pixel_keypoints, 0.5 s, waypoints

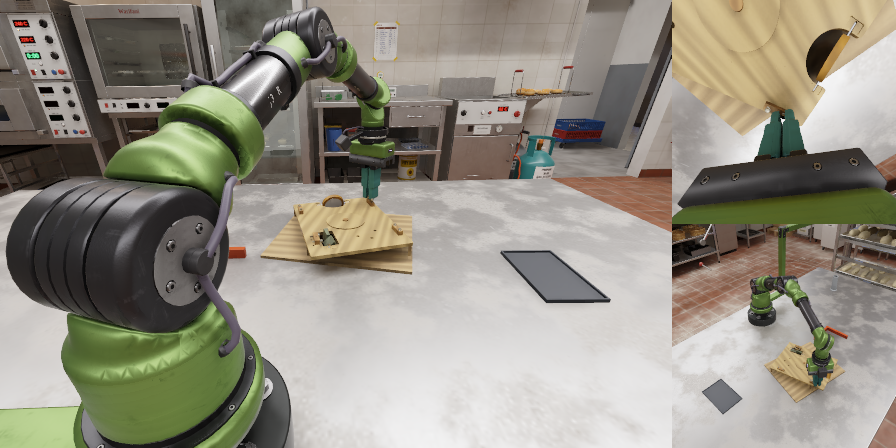R 84 -77 757, 2 90 43, -77 -26 58, 6. Camera 314, -1 -90 -43

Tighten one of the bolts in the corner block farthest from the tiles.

R536378495536456485533449505
